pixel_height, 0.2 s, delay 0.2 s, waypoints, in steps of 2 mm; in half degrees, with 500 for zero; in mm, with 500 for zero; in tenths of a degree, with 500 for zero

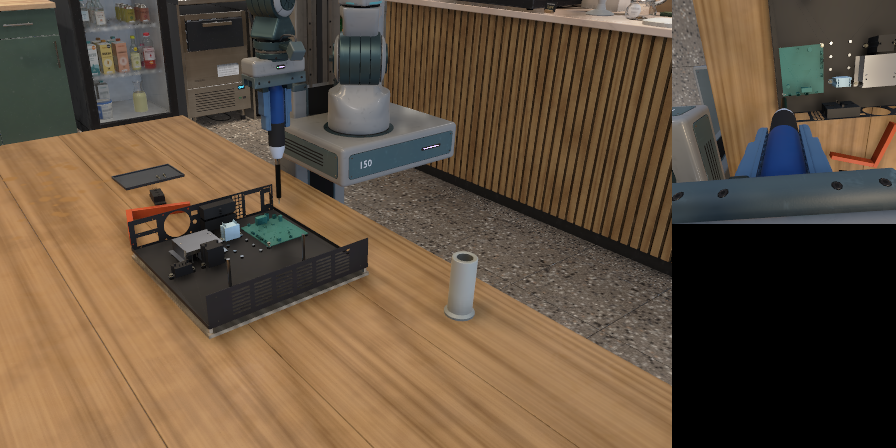R -114 325 1124, 0 100 -1, -79 -1 -62, 32. Base. Camera 1304, 0 43 90, 100 0 0

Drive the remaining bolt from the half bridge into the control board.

R274130481500501500468 B500500500
